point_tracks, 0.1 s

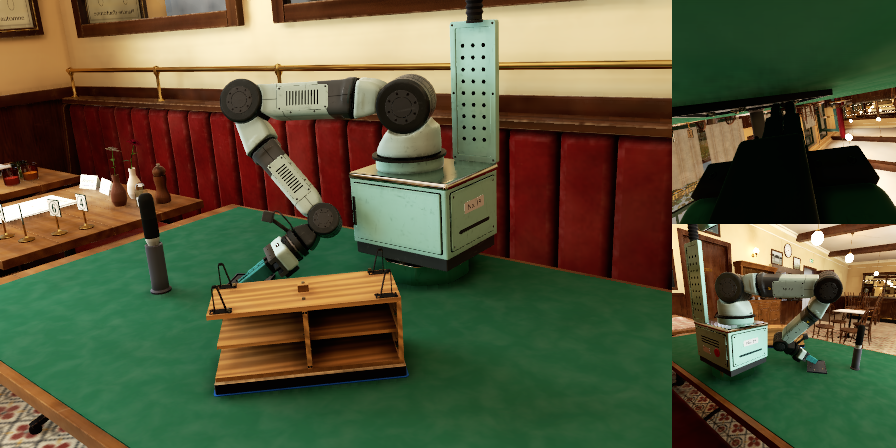R -198 132 1484, -78 62 -1, 23 27 -94, 6. Camera 573, -8 -95 -30
0: (287.8, 248.7, 1.485)
1: (244.7, 280.4, 1.496)
2: (245.9, 284.6, 1.471)

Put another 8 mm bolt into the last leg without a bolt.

0: (286.1, 242.6, 1.475)
1: (242.5, 274.4, 1.486)
2: (244.1, 279.0, 1.462)
